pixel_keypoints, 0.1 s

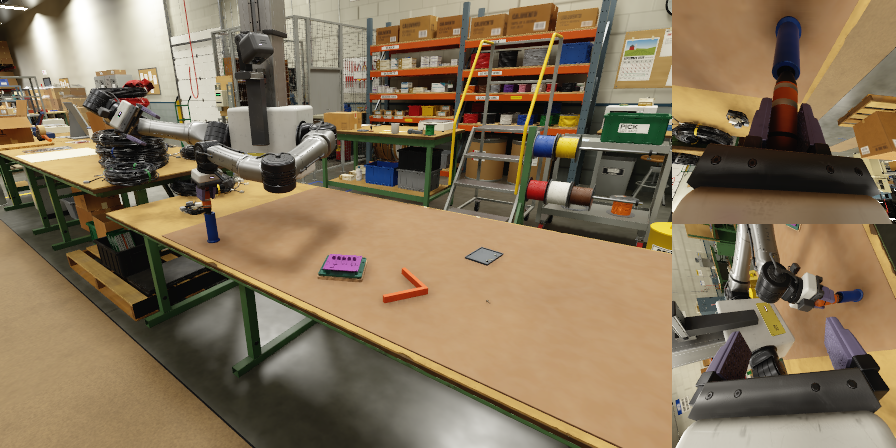R -637 -322 1238, 88 47 11, -47 88 0, 92. L -479 -106 1346, -23 82 52, -63 27 -72, 31. Base. Camera 537, -2 -94 -35

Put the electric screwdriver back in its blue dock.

R279331500 L372412501366458504375454498
